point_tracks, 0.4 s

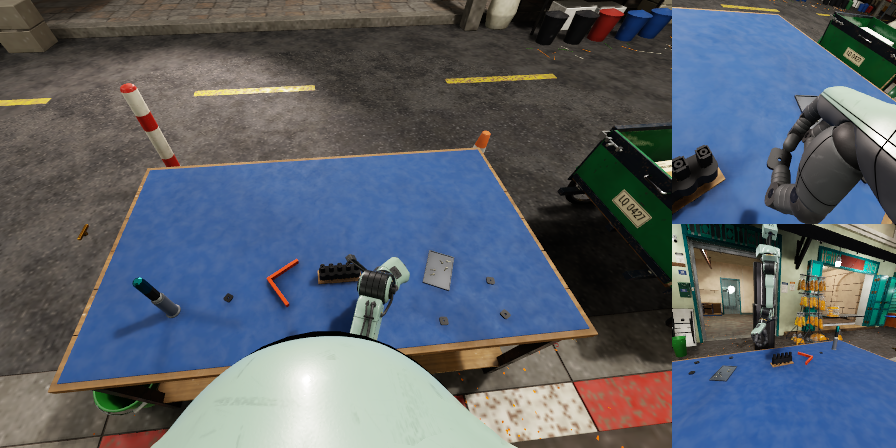R 144 175 935, -17 42 89, 82 -45 37, 11, tips 23 35 129, 24 75 130, 8 54 77, -14 51 69. Base. Camera 968, 0 -61 -79
0: (392.1, 266.2, 0.828)
1: (375.7, 279.2, 0.929)
2: (382.9, 274.4, 0.940)
3: (0.023, 0.035, 0.129)
4: (0.024, 0.075, 0.130)
5: (0.008, 0.054, 0.077)
6: (-0.014, 0.051, 0.069)
base: (0.000, 0.000, 0.000)

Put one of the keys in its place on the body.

0: (386.0, 255.6, 0.844)
1: (370.2, 272.8, 0.938)
2: (374.6, 267.3, 0.951)
3: (0.022, 0.037, 0.128)
4: (0.025, 0.072, 0.129)
6: (-0.014, 0.051, 0.068)
